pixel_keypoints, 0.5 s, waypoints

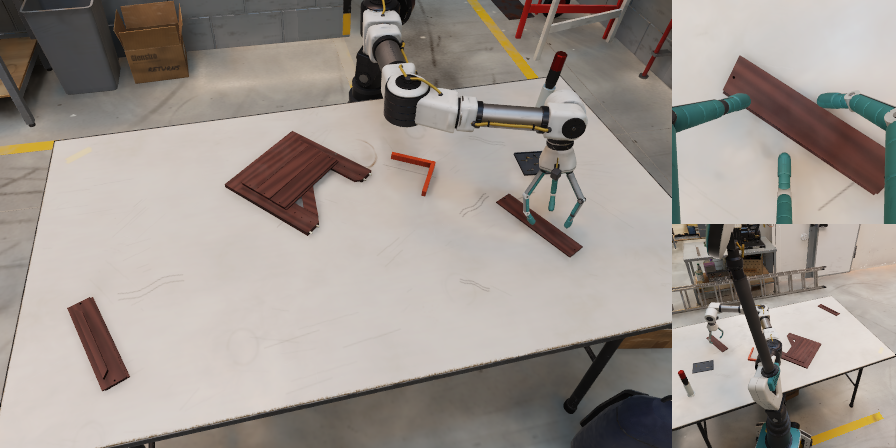R 553 -18 1312, 12 83 55, -60 -38 70, 79, tips 0 -46 200, 40 23 200, -39 23 199. Base. Camera 1783, 1 -66 -76

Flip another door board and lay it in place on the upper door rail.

R714434509728506507691483510t500500500i500500500m500500500 B500500500
